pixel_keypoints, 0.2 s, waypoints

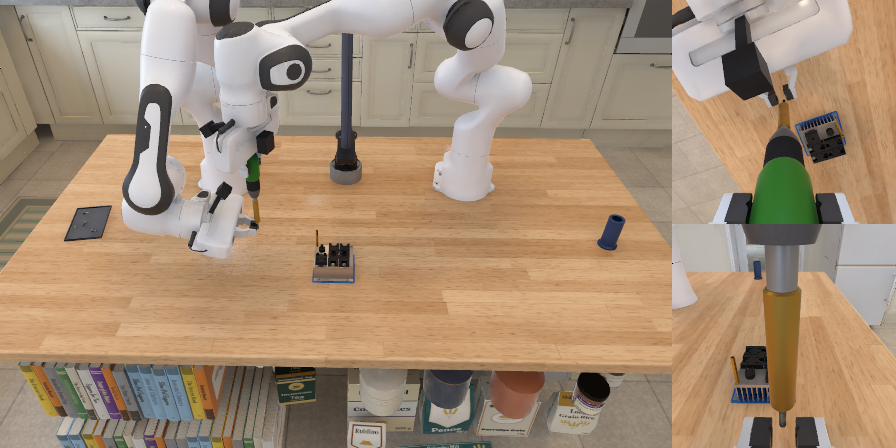R -192 8 1209, 99 13 7, -2 61 -79, 13. L -179 -123 1109, 0 79 61, 39 -56 73, 35. Camera 894, 0 -79 -61

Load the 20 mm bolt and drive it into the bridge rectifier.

R343493499396498503393516501 L428339508434413496430420519
